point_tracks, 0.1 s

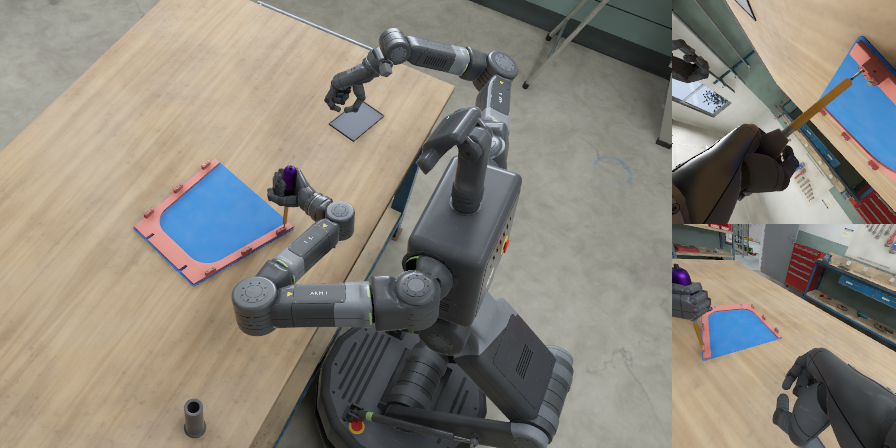R 16 -292 2005, -14 83 55, -99 -14 -4, 0, tips 18 36 107, 18 58 108, 6 43 74, -10 40 66, -22 39 59. L -177 -86 1846, -100 -8 4, -8 71 -70, 0, tips 36 -63 103, 20 -36 71, 5 -34 71, -9 -30 66, -21 -29 65. Base. Camera 1631, 12 -58 -80
0: (347.9, 69.3, 1.940)
1: (344.7, 112.5, 2.006)
2: (337.2, 111.4, 2.005)
3: (0.018, 0.036, 0.107)
4: (0.018, 0.058, 0.108)
5: (0.006, 0.043, 0.074)
6: (-0.010, 0.040, 0.066)
7: (-0.022, 0.039, 0.059)
10: (311.3, 191.3, 1.842)
11: (261.4, 190.1, 1.839)
12: (262.6, 184.5, 1.853)
13: (0.036, -0.063, 0.103)
14: (0.020, -0.036, 0.071)
15: (0.005, -0.034, 0.071)
16: (-0.009, -0.030, 0.066)
17: (-0.021, -0.029, 0.065)
base: (0.000, 0.000, 0.000)

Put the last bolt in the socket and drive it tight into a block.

0: (347.7, 69.3, 1.940)
1: (344.6, 112.6, 2.006)
2: (337.1, 111.5, 2.005)
3: (0.018, 0.036, 0.106)
5: (0.006, 0.043, 0.075)
7: (-0.021, 0.039, 0.059)
10: (311.2, 190.8, 1.841)
11: (261.2, 189.7, 1.838)
12: (262.5, 184.2, 1.852)
13: (0.034, -0.065, 0.102)
14: (0.021, -0.044, 0.057)
15: (0.005, -0.043, 0.057)
16: (-0.010, -0.042, 0.055)
17: (-0.020, -0.039, 0.046)
